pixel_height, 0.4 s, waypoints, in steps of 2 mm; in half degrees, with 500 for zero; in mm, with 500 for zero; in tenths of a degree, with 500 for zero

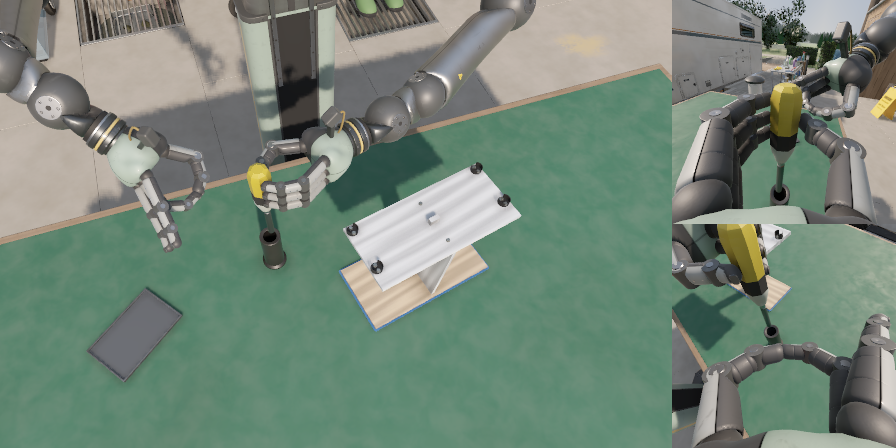R -201 638 404, 75 60 -28, -35 0 -94, 0, tips 0 -8 128, 23 93 138, 0 4 129, -23 89 140. L -95 602 409, -83 0 -56, -56 0 83, 26, tips 0 24 144, 23 -20 146, 0 -20 146, -23 -20 147. Base. Camera 1634, 2 87 49, 100 -2 0

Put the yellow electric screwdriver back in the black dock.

R201196498500500500500t500501499i500502498m500499499r500505496 L261183514499500499485t500475489i500513495m500512496r500514495 B500500500
